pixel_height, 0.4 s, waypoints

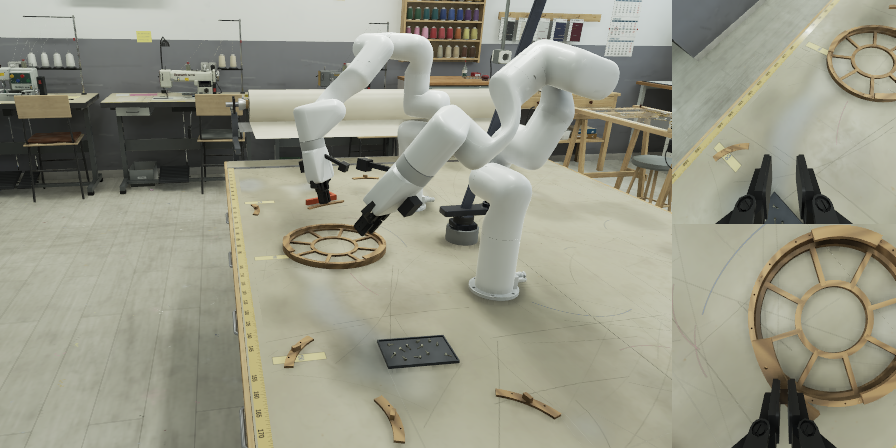R -28 522 1627, 22 97 -11, -47 1 -88, 7. L 79 406 1082, -50 81 29, 63 12 77, 25. Camera 645, 1 35 93, 100 -2 0

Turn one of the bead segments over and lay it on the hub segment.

R325207072511481527493 L387242218490455478500
